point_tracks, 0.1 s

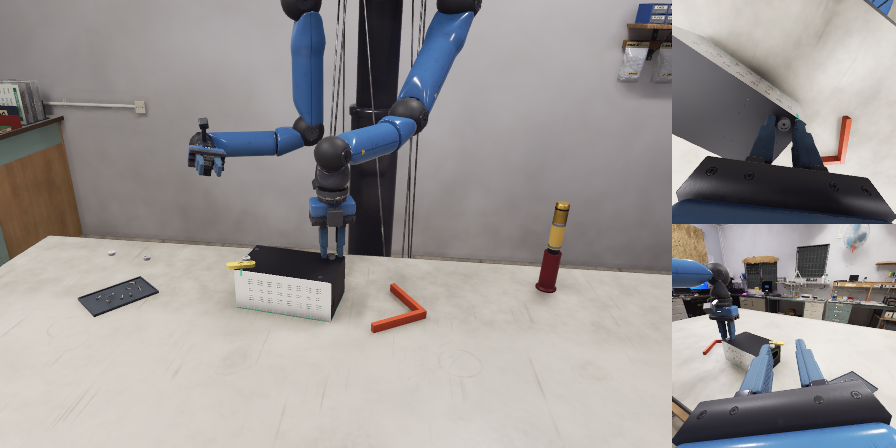R -321 -140 1263, 32 41 -86, -92 -8 -38, 33. L -9 60 1115, -1 92 40, 98 -7 17, 26. Base. Camera 609, 1 -92 -39
0: (204.7, 154.5, 1.365)
1: (219.8, 169.4, 1.273)
2: (198.6, 166.8, 1.253)
10: (331.1, 199.6, 1.067)
11: (340.7, 248.7, 1.119)
12: (320.8, 250.2, 1.111)
base: (0.000, 0.000, 0.000)

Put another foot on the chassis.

0: (195.5, 157.3, 1.357)
1: (215.3, 176.1, 1.278)
2: (193.4, 172.1, 1.248)
10: (330.8, 197.4, 1.065)
11: (340.5, 246.6, 1.117)
12: (320.5, 248.1, 1.109)
